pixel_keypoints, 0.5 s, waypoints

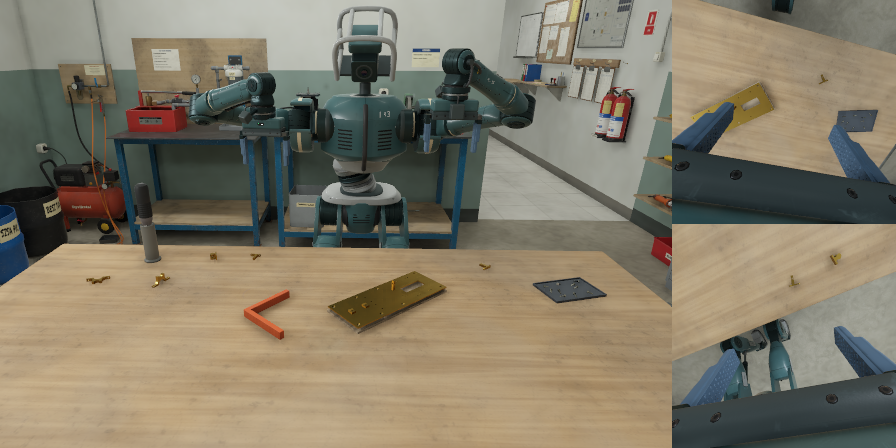R -200 -181 1274, 0 93 36, -98 -7 18, 110. L 296 -198 1153, 0 93 37, 100 1 -2, 110. Base. Camera 1347, 0 -93 -37

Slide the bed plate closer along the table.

R424345502448410502405407502 L599379475600463437552426437 B500500500
